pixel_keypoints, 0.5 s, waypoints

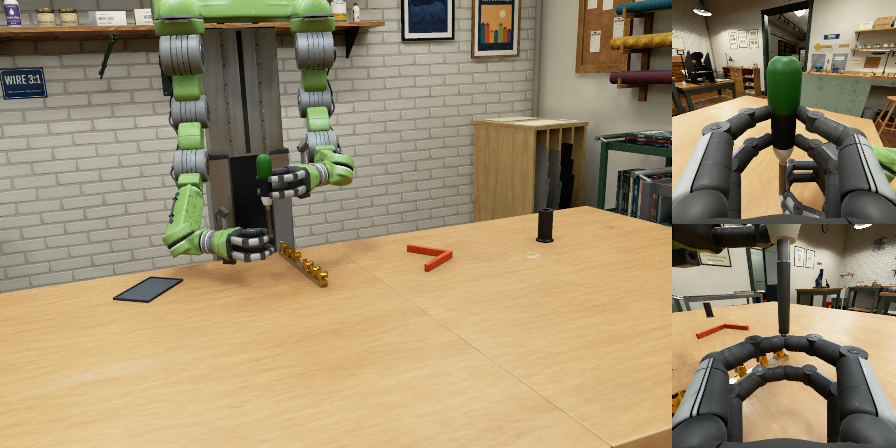R -152 51 1391, 94 4 -33, -33 25 -91, 0, tips 19 -6 130, 18 7 130, -18 5 130, -18 -5 130. L -159 -87 1358, -66 22 -72, -75 -13 65, 22, tips 19 18 145, 18 -20 145, -18 -19 146, -18 18 146. Base. Camera 1242, -5 -97 -25

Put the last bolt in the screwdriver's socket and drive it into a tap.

R391526499437528499434531499t500517487i500473475m500472475r500528475 L467430500427442497435444504t500470484i499544472m499546470r499455471 B500500500
